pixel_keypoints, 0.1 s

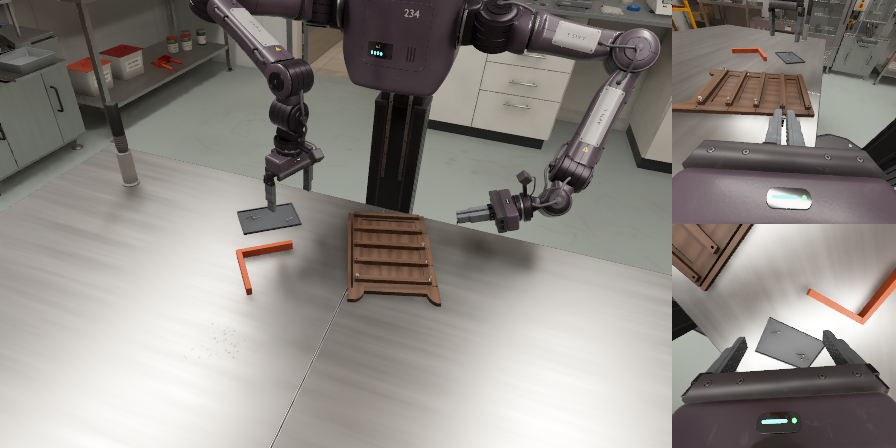R -109 -68 1128, -5 79 61, -64 44 -63, 110. L 304 -18 1140, -96 16 21, 8 -60 80, 6. Base. Camera 1490, 4 -80 -60

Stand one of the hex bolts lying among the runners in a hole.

R453390501472440500434473500 L674477500621485498622491503 B500500500
